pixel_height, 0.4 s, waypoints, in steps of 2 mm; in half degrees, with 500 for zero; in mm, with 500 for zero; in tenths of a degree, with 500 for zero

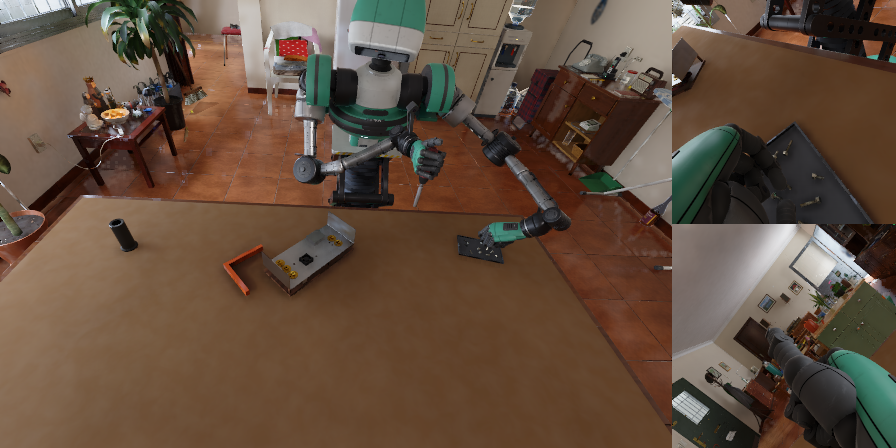R 332 388 682, 83 -8 -55, -56 -11 -82, 0, tips 67 94 80, 22 38 71, 5 32 59, -11 31 59, -28 40 70. L 579 723 722, 2 99 11, 94 2 -35, 2, tips 18 -35 107, 18 -59 108, 7 -43 74, -10 -40 66, -21 -40 59. Base. Camera 1515, 5 68 74, 100 -7 0

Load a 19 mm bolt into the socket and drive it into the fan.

R456160564500500501500t497502500i500501496m500502497r500501497l500501498 L489245393500503498500t500499500i500500500m500500500r500500500l500500500 B500500500
